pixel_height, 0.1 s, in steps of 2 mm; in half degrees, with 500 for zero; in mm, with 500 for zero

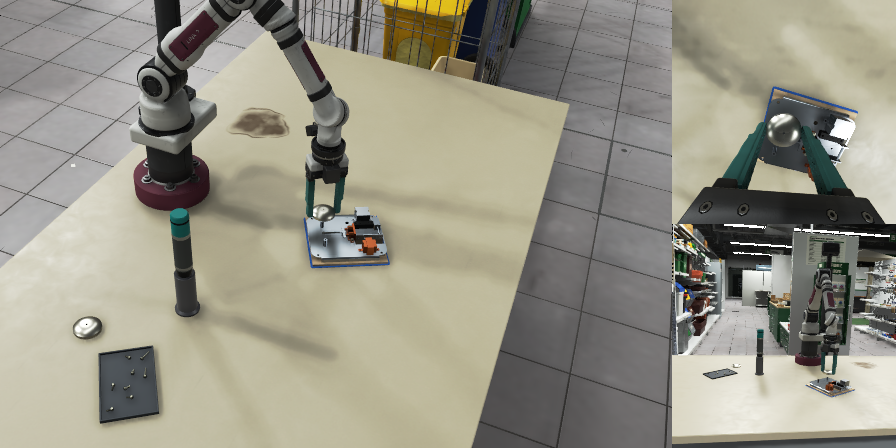R 41 994 1237, 0 100 0, 95 0 32, 51. Camera 1820, 4 64 77, 100 -7 0

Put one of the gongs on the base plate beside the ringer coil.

R322215404499500499490
